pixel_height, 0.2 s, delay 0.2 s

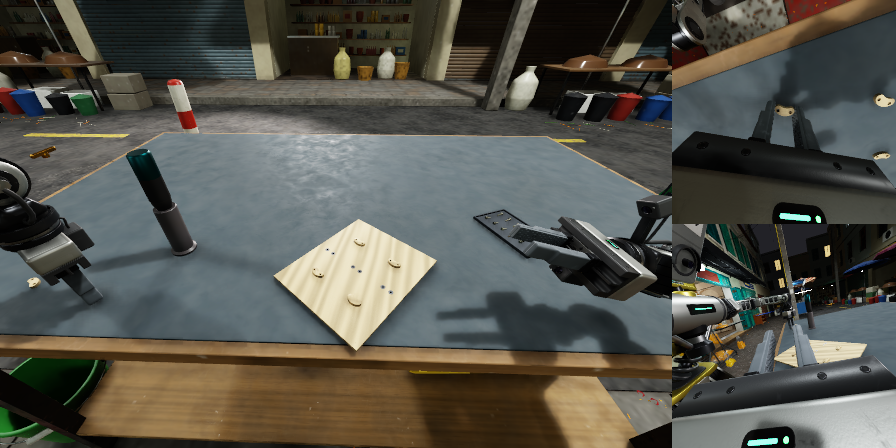R 259 224 256, -97 -25 3, 3 0 100, 26. L -418 348 271, 0 100 0, -85 0 53, 25. Base. Camera 365, 0 61 80, 100 0 0

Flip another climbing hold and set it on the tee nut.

R475234141500500487499 L070281064500500500475 B500500500
